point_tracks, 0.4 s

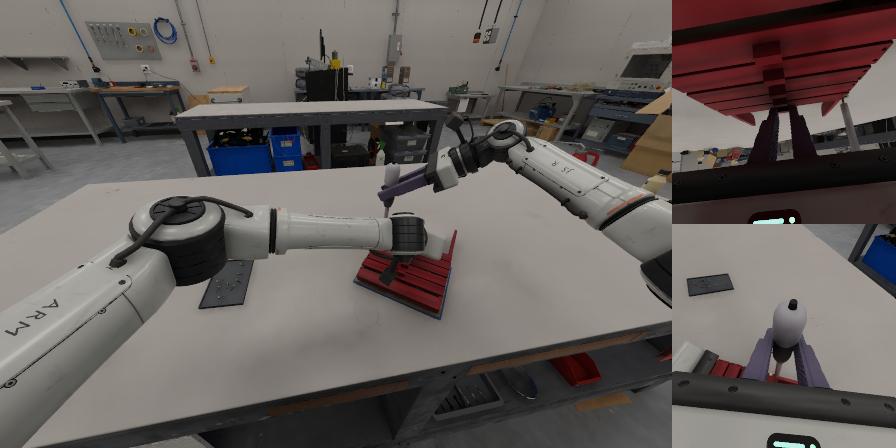R 127 -82 575, -76 29 58, 38 -54 75, 30. L 211 48 597, 39 11 91, -86 -29 41, 17. Base. Camera 443, 0 -82 -57
0: (431.7, 171.3, 0.505)
1: (382.3, 195.3, 0.556)
2: (386.4, 187.0, 0.594)
10: (410.2, 238.6, 0.487)
11: (407.3, 238.7, 0.604)
12: (421.2, 243.2, 0.589)
base: (0.000, 0.000, 0.000)

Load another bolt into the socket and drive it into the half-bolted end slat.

0: (431.1, 170.4, 0.508)
1: (382.5, 193.6, 0.563)
2: (385.7, 187.1, 0.593)
10: (410.3, 238.7, 0.487)
11: (410.5, 239.8, 0.600)
12: (418.1, 242.2, 0.592)
